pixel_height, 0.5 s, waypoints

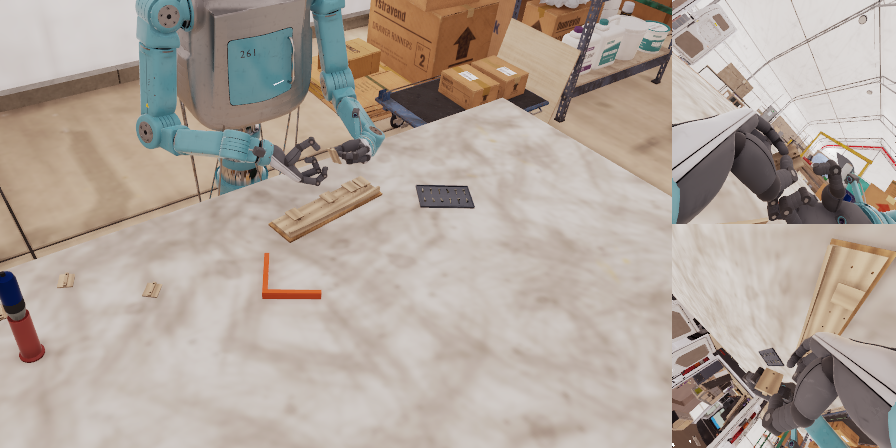R 26 895 1334, 91 -31 26, 35 93 -10, 30, tips 16 16 107, 16 78 108, 6 43 74. L 50 888 1332, -82 -14 -56, -57 26 78, 0, tips 17 -36 106, 19 -53 108, 7 -45 63. Base. Camera 1060, 4 64 77, 100 -6 0

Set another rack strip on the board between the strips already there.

R336154172496500495501t500500500i500500500m500500499 L334154172t501496497i501504497m500500500
